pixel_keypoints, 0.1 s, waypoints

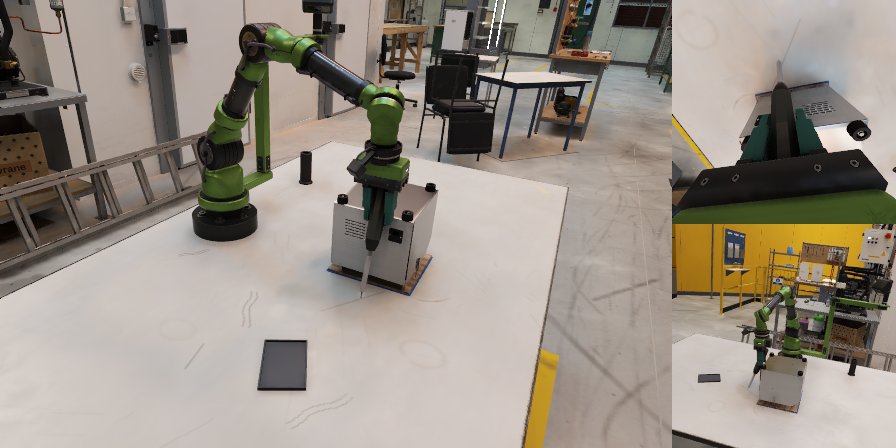R 86 -18 904, -1 86 51, -90 -23 37, 33. Camera 563, 5 -89 -45

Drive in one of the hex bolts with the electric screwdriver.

R547400502548483509538481495
